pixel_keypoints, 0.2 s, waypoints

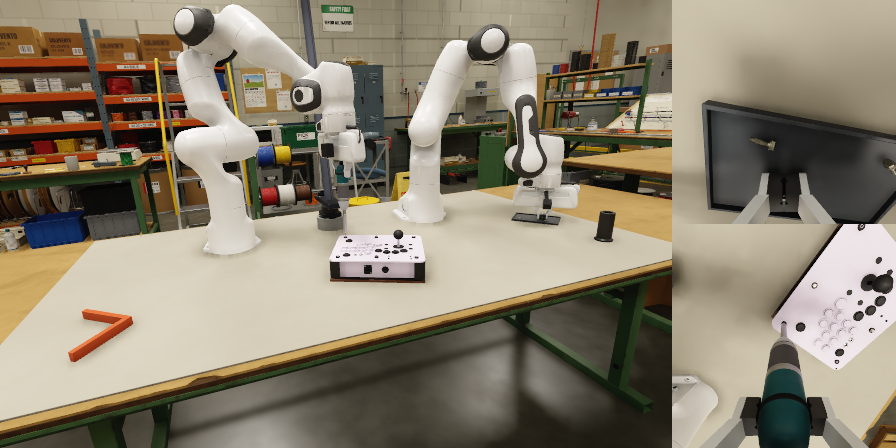R 17 -146 1041, 6 96 29, 47 22 -85, 34. L 741 -29 1341, 5 96 29, -92 -6 38, 2. Camera 1172, -5 -96 -29

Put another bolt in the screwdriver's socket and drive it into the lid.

R502354500503419486507421514 L707437500702486498705487502
